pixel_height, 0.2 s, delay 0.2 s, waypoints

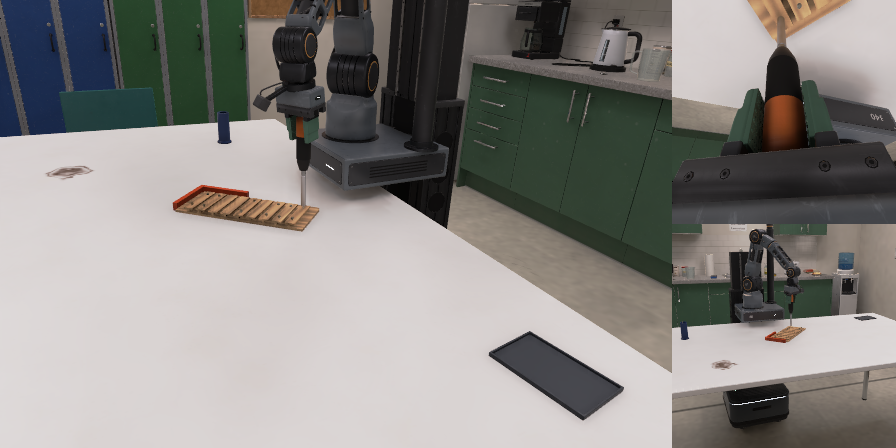R -62 278 1096, 9 99 10, -81 2 59, 33. Base. Camera 469, 1 41 91, 100 -3 0

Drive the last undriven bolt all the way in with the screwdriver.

R302133192503501500467 B500500500
